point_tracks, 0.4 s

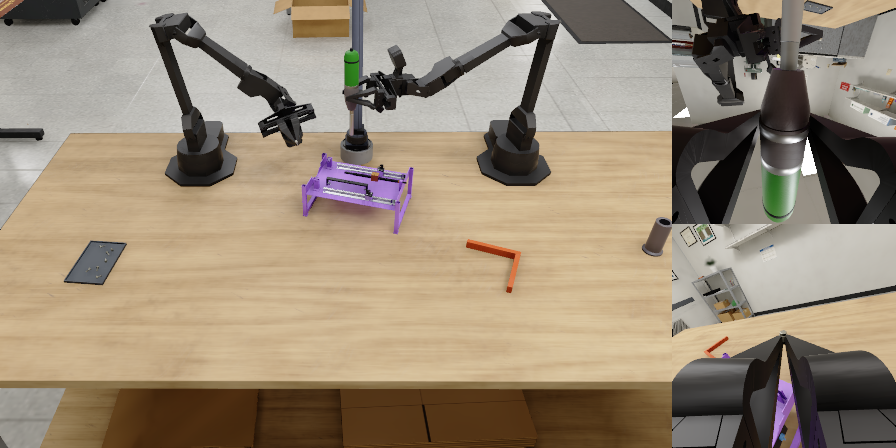R -100 -206 1448, 31 73 -61, -93 36 -5, 2. L 33 -329 1453, -97 13 -20, 24 61 -76, 36. Camera 956, -1 -78 -63
0: (283.2, 112.4, 1.522)
1: (299.5, 139.9, 1.449)
2: (291.4, 142.9, 1.448)
10: (392.9, 89.1, 1.476)
11: (350.7, 97.9, 1.431)
12: (345.1, 88.2, 1.474)

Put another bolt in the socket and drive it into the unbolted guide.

0: (296.8, 112.6, 1.579)
1: (323.8, 134.7, 1.517)
2: (317.4, 137.5, 1.510)
10: (393.0, 89.2, 1.477)
11: (350.2, 97.1, 1.435)
12: (345.6, 89.1, 1.470)
